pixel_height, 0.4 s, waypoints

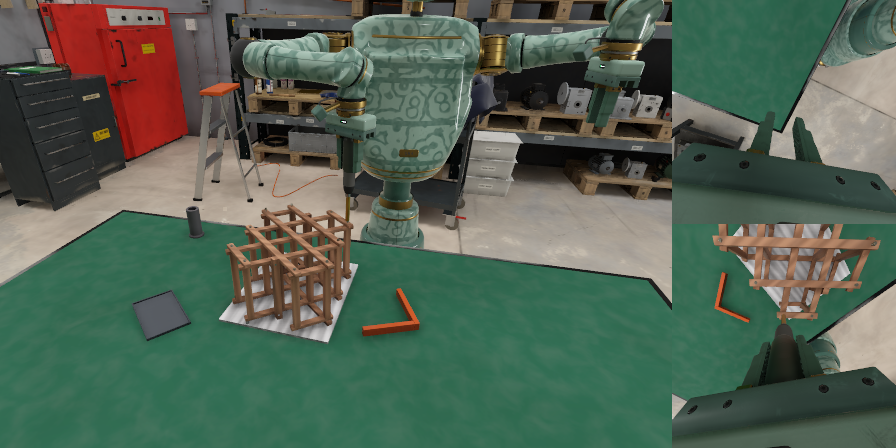R 37 303 874, 2 100 2, -76 0 65, 34. L 569 182 847, 0 100 0, 4 0 100, 26. Base. Camera 628, 1 47 88, 100 -2 0

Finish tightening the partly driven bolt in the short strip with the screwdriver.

R348166319499500500490 L596119446 B500500500
